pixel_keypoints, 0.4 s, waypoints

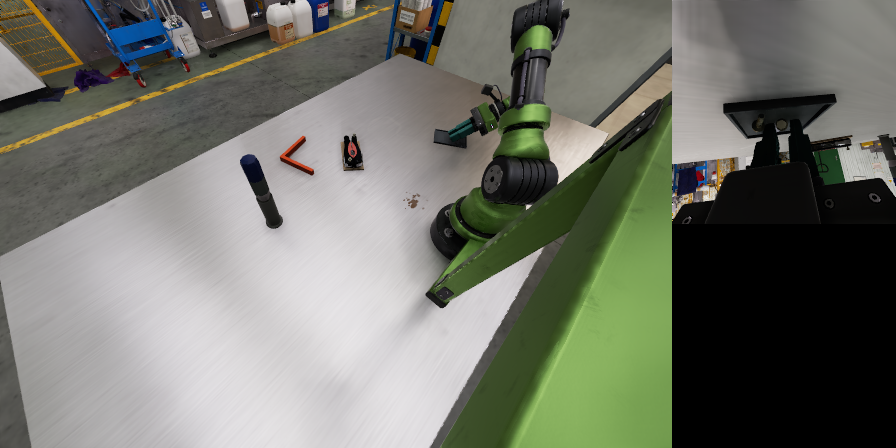R 424 -321 809, -74 33 59, -6 84 -54, 15. Camera 532, 0 -54 -84

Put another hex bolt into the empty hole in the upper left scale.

R656337500618363500620372500
